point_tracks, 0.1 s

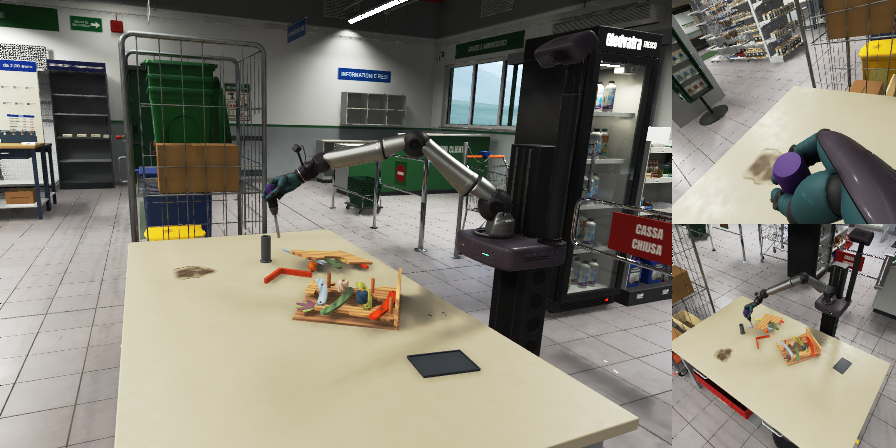R -251 -99 1705, -54 71 -45, -70 -8 71, 2, tips 16 40 123, 23 57 124, 6 56 124, -10 43 56, -22 41 51. Base. Camera 573, 3 -98 -22
0: (285.6, 174.2, 1.759)
1: (268.1, 196.1, 1.698)
2: (264.6, 195.9, 1.713)
3: (0.016, 0.040, 0.123)
4: (0.023, 0.057, 0.124)
5: (0.006, 0.056, 0.124)
6: (-0.010, 0.043, 0.056)
7: (-0.022, 0.041, 0.051)
base: (0.000, 0.000, 0.000)

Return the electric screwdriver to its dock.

0: (285.9, 171.9, 1.806)
1: (264.5, 191.6, 1.756)
2: (262.1, 191.1, 1.772)
3: (0.015, 0.047, 0.121)
4: (0.022, 0.053, 0.123)
5: (0.006, 0.053, 0.123)
7: (-0.021, 0.041, 0.051)
